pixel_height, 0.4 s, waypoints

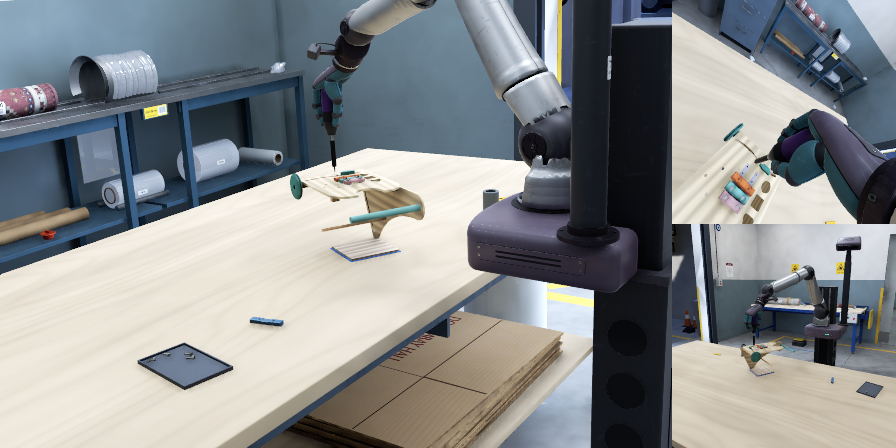R -34 321 1920, 2 100 2, -59 -1 81, 26, tips 15 25 124, 21 66 125, 4 66 125, -12 61 122, -28 62 109. Base. Camera 622, -2 28 96, 100 6 0

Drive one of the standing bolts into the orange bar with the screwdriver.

R335118309499500500485t504535486i499480492m501489496r500500500l500500500 B500500500
